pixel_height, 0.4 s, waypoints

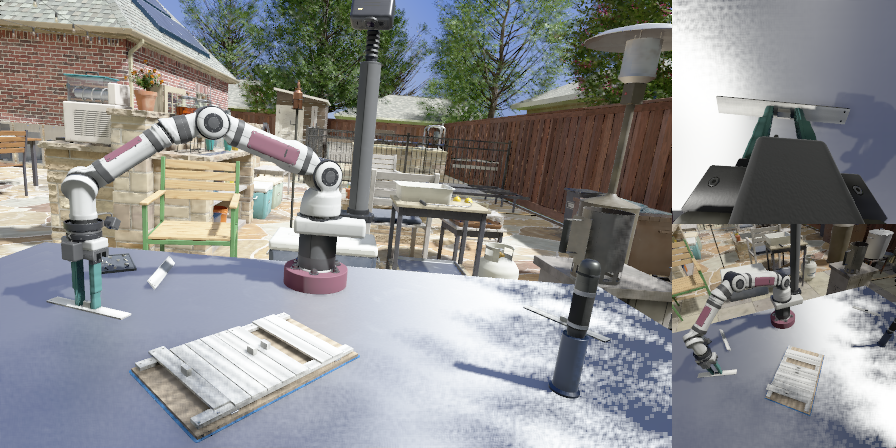R -491 379 816, 0 100 0, -96 0 28, 30. Camera 396, 2 21 98, 100 -7 0

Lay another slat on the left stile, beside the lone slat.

R087301016501501501470
